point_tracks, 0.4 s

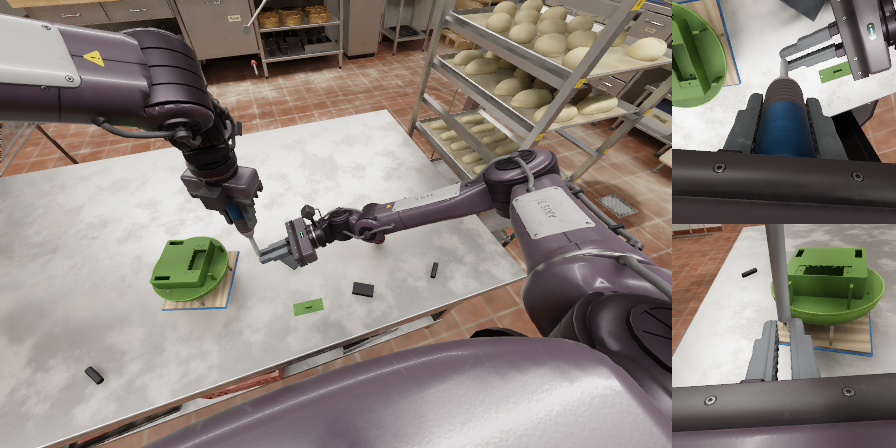R -175 79 611, -93 37 -2, -32 -76 57, 9. L -185 -9 488, 0 60 80, 98 16 -12, 34. Base. Head -18 53. Camera 676, 0 -60 -80
0: (309.1, 236.7, 0.613)
1: (264.6, 260.1, 0.603)
2: (262.8, 250.2, 0.619)
10: (217.2, 171.3, 0.391)
11: (253.3, 220.5, 0.484)
12: (227.4, 216.0, 0.491)
base: (0.000, 0.000, 0.000)
head: (-0.317, 0.924)

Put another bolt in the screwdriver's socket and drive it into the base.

0: (312.2, 235.5, 0.613)
1: (267.8, 258.9, 0.603)
2: (265.9, 248.9, 0.620)
10: (214.9, 167.2, 0.384)
11: (243.7, 216.6, 0.479)
12: (233.8, 214.9, 0.481)
